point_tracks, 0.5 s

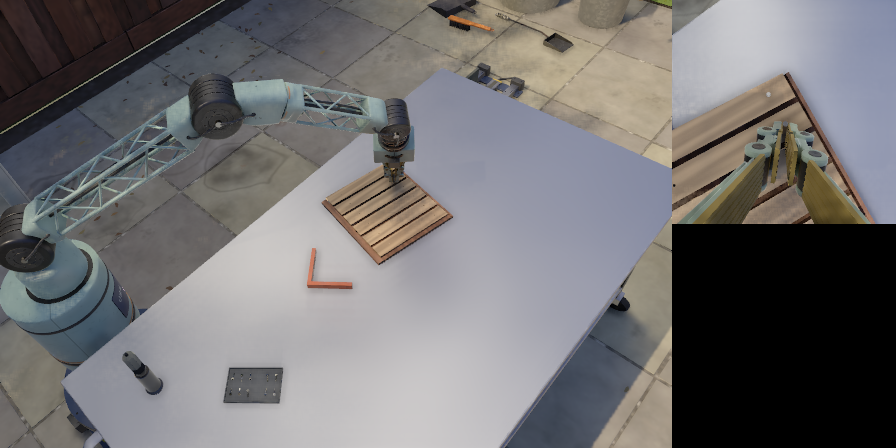R 187 -158 1837, 10 36 93, 100 -3 -9, 6. Base. Camera 1404, -10 -62 -78
0: (392.7, 156.7, 1.726)
1: (388.8, 174.2, 1.838)
2: (396.8, 173.9, 1.836)
base: (0.000, 0.000, 0.000)

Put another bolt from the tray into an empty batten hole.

0: (393.0, 158.0, 1.730)
1: (389.6, 175.3, 1.842)
2: (395.8, 175.2, 1.841)
